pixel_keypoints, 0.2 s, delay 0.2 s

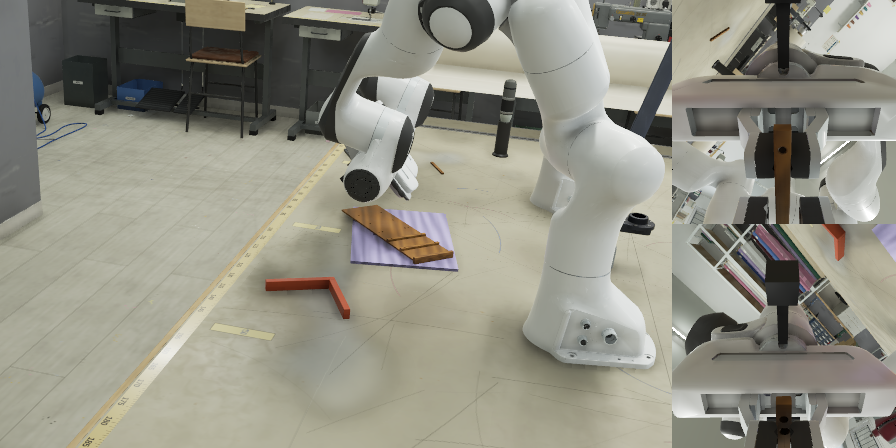R 99 -161 1834, -23 35 -91, 61 78 14, 7. L 114 -168 1803, 24 -35 91, -60 -79 -14, 17. Camera 701, 7 -93 -37

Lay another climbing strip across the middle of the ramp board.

R553370500538379499549401500 L541406500548377501554388499
